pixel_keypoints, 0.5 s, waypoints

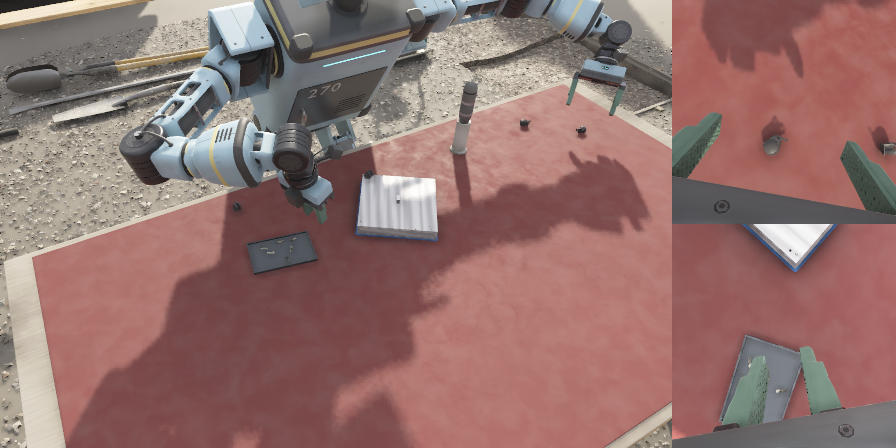R -45 -24 1155, 17 56 81, 75 46 -48, 30. L 742 -344 1543, -28 95 11, -93 -30 23, 110. Base. Camera 909, 1 -72 -70

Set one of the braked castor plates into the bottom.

R466430500 L765264504729317506775332503
